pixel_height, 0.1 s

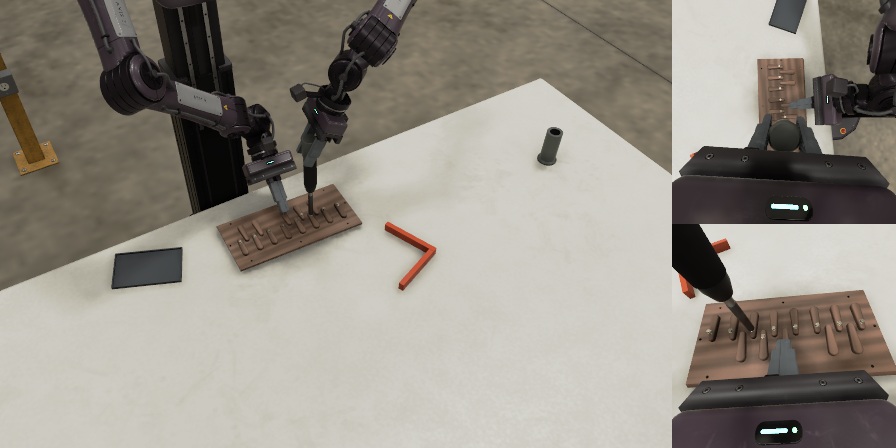R -121 1112 1075, 33 70 -63, -88 0 -47, 0. L -63 938 1061, -41 90 -16, -36 0 93, 34. Base. Camera 1148, 0 74 68, 100 0 0

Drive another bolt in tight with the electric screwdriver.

R282208032501500501500 L305154210500500500466 B500500500
